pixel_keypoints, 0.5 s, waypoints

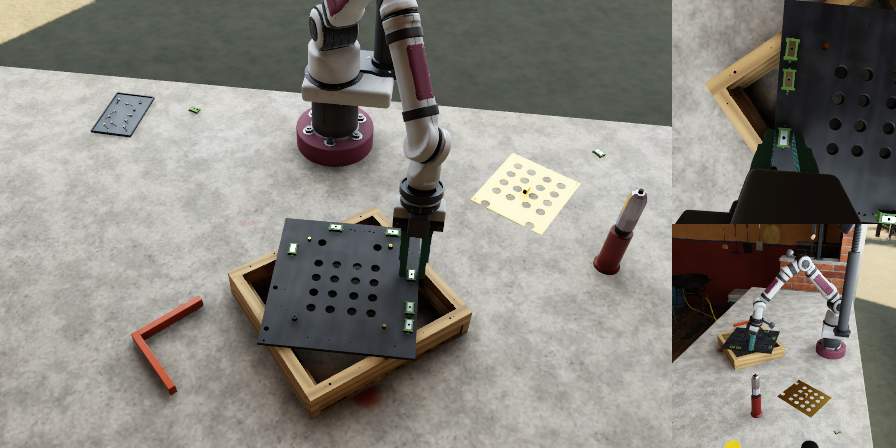R 130 78 1130, -2 81 59, -99 -9 8, 20. Camera 966, 0 -68 -73

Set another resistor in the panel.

R582473492
